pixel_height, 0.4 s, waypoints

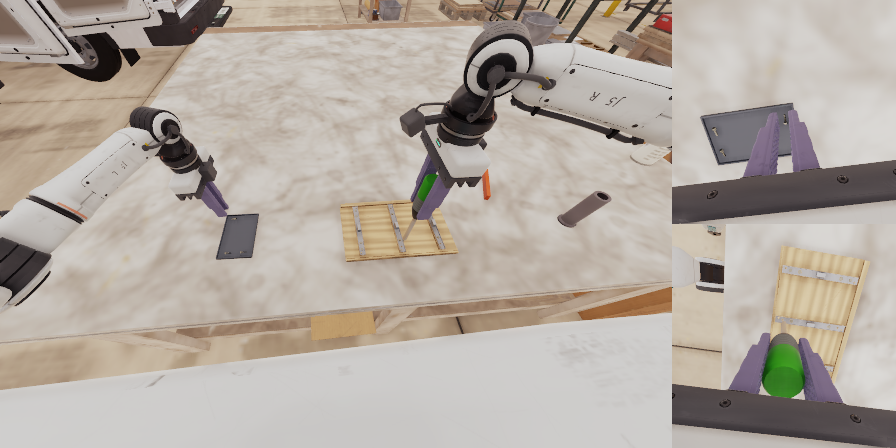R 178 364 298, -2 100 0, -9 0 100, 37. L -325 502 395, 5 100 1, -7 -1 100, 14. Base. Camera 555, 0 82 57, 100 0 0

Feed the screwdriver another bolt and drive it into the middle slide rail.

R420204191500500500490 L219209051499501505500 B500500500
